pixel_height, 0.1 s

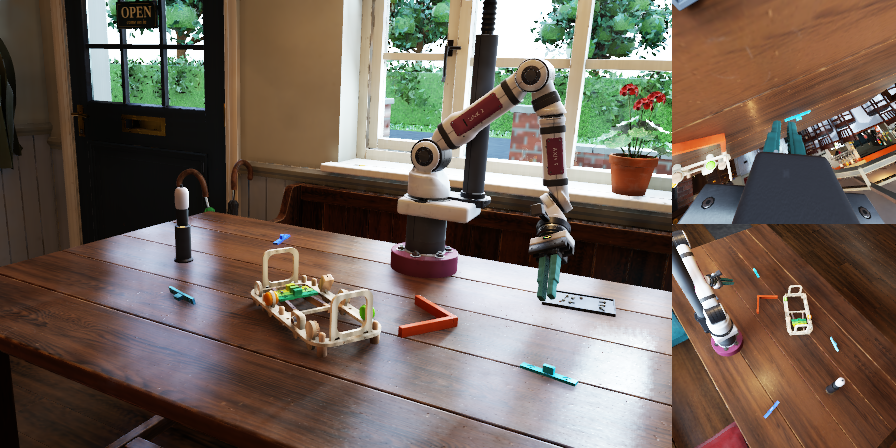R 428 401 1088, -28 60 -75, 68 -43 -59, 9. Camera 471, 1 24 97, 100 -3 0

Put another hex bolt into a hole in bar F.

R556292067502482508501
